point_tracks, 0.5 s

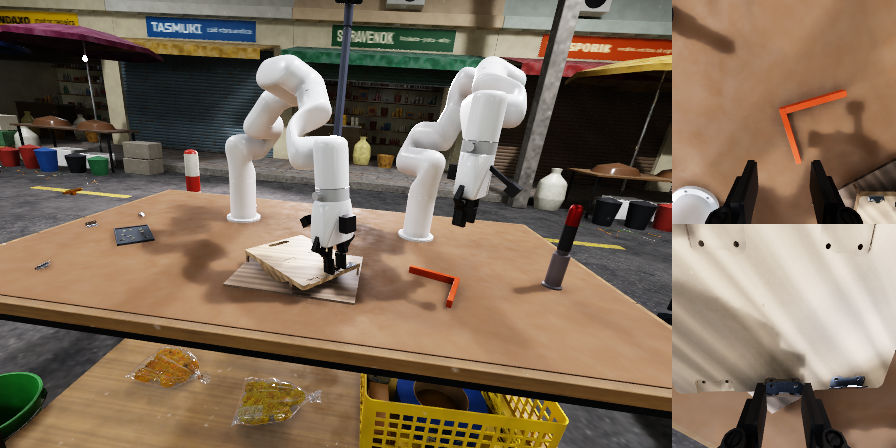R -3 87 738, 3 96 28, 70 -22 68, 31. L 317 -22 768, -7 95 32, -70 18 -69, 46. Camera 391, 7 -95 -32
0: (332.1, 210.8, 0.704)
1: (326.1, 263.3, 0.721)
2: (341.4, 256.7, 0.755)
10: (474.0, 165.0, 0.730)
11: (458.0, 216.2, 0.746)
12: (469.3, 211.9, 0.791)

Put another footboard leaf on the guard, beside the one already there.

0: (334.2, 212.5, 0.703)
1: (327.9, 263.9, 0.725)
2: (339.7, 259.1, 0.752)
